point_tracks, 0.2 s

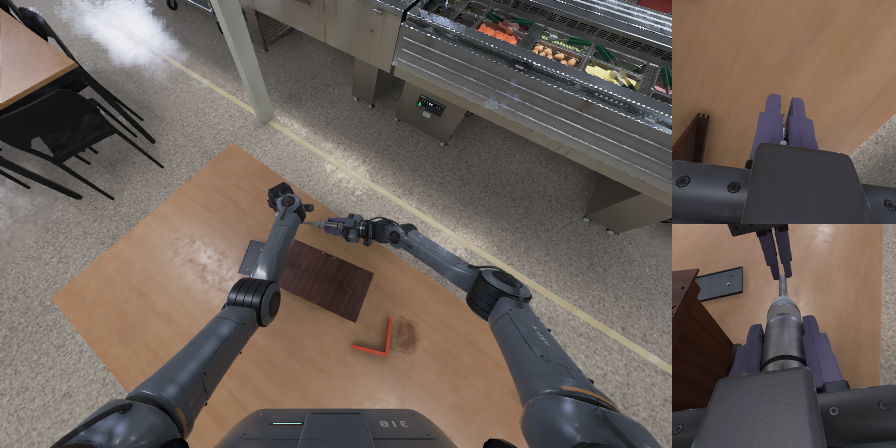R -22 7 857, -89 -9 44, 27 -89 36, 34. L -186 -18 918, -4 36 93, 26 -90 36, 8. Base. Head 0 68. Camera 938, 0 -38 -93
0: (358.6, 227.9, 0.804)
1: (327.2, 231.1, 0.847)
2: (331.1, 218.5, 0.867)
10: (284.9, 206.1, 0.806)
11: (290.9, 215.6, 0.923)
12: (288.5, 221.8, 0.913)
base: (0.000, 0.000, 0.000)
head: (0.001, 1.186)

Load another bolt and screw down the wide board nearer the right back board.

0: (358.6, 227.8, 0.805)
1: (328.3, 227.0, 0.853)
2: (329.8, 222.3, 0.860)
10: (284.9, 206.1, 0.806)
11: (290.9, 215.6, 0.923)
12: (288.6, 221.9, 0.913)
